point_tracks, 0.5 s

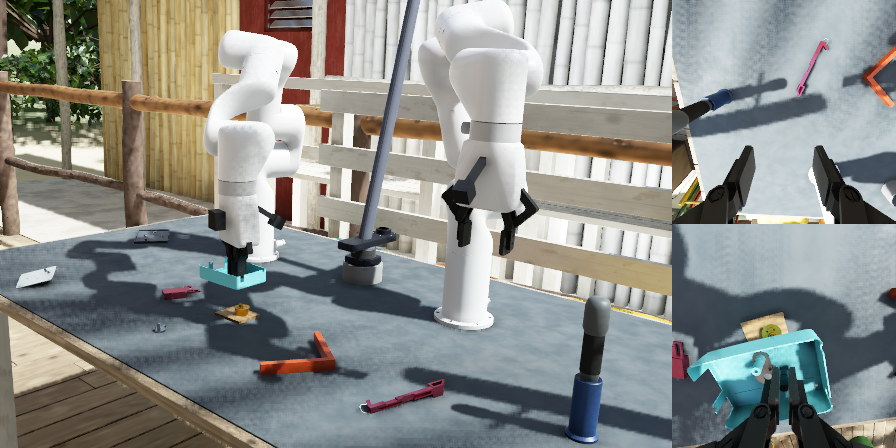R -200 84 1368, -4 97 23, 58 21 -79, 8. L 231 20 1049, -4 97 23, -81 -17 56, 60. Camera 518, 4 -97 -22
0: (236.2, 206.7, 1.341)
1: (232.8, 263.0, 1.379)
2: (239.2, 266.5, 1.357)
10: (491.6, 158.8, 1.021)
11: (460.5, 231.3, 1.071)
12: (508.9, 240.5, 1.026)

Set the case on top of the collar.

0: (236.1, 206.3, 1.341)
1: (233.6, 263.1, 1.376)
2: (238.2, 265.6, 1.361)
10: (571.7, 168.7, 0.949)
11: (533.6, 247.9, 0.989)
12: (591.9, 254.8, 0.962)
